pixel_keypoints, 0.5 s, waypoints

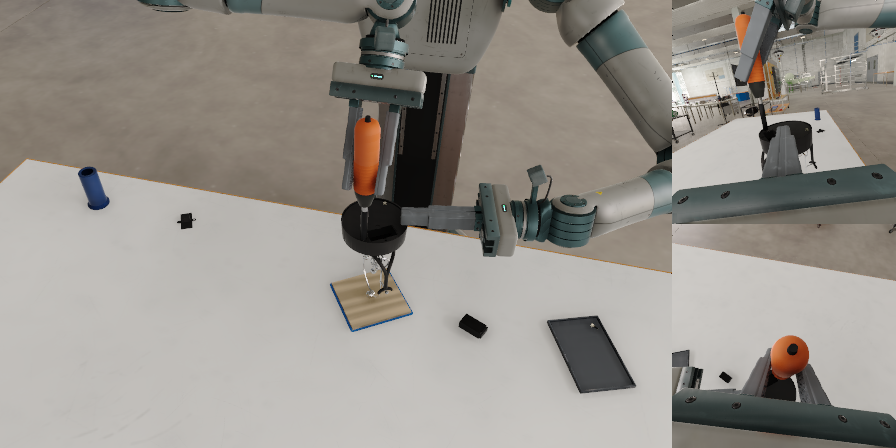R 41 -58 851, -14 98 16, -97 -17 19, 36. L 119 -13 963, -100 -3 8, 8 -68 73, 0. Base. Camera 1626, -1 -73 -68

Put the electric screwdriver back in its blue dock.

R532276474534408476503400475 L644492501571482501571494501
